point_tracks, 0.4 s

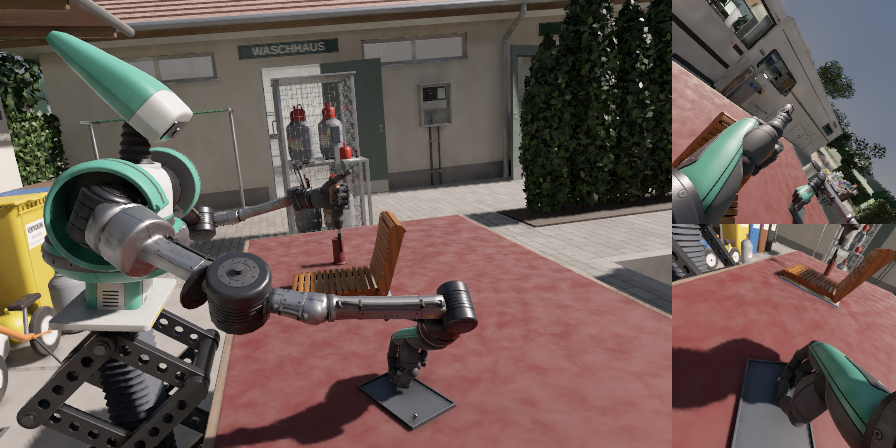R 108 290 832, -22 96 16, -19 -20 96, 0, tips 18 40 105, 19 53 107, 7 44 63, -10 42 57, -22 41 52. L 4 -82 1266, 14 17 -98, -98 18 -11, 0, tips 67 -94 79, 22 -46 79, 5 -41 77, -11 -39 75, -29 -45 77. Base. Camera 481, -9 -97 -22
0: (410.9, 322.0, 0.813)
1: (396.5, 386.6, 0.823)
2: (393.0, 380.6, 0.842)
3: (0.018, 0.040, 0.105)
4: (0.019, 0.053, 0.107)
5: (0.007, 0.044, 0.063)
6: (-0.010, 0.042, 0.057)
7: (-0.022, 0.041, 0.052)
10: (330.9, 189.1, 1.383)
11: (332.9, 193.9, 1.265)
12: (340.0, 192.6, 1.267)
13: (0.067, -0.094, 0.079)
14: (0.022, -0.046, 0.079)
15: (0.005, -0.041, 0.077)
16: (-0.011, -0.039, 0.075)
17: (-0.029, -0.045, 0.077)
base: (0.000, 0.000, 0.000)

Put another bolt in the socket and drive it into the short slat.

0: (410.3, 315.0, 0.809)
1: (395.8, 380.0, 0.819)
2: (392.3, 374.0, 0.839)
3: (0.018, 0.045, 0.103)
4: (0.020, 0.048, 0.105)
5: (0.007, 0.045, 0.063)
6: (-0.011, 0.043, 0.056)
7: (-0.021, 0.041, 0.051)
10: (330.7, 188.7, 1.383)
11: (332.7, 193.6, 1.265)
12: (339.8, 192.4, 1.267)
13: (0.065, -0.095, 0.079)
14: (0.022, -0.046, 0.075)
15: (0.005, -0.042, 0.073)
16: (-0.011, -0.040, 0.072)
17: (-0.029, -0.045, 0.075)
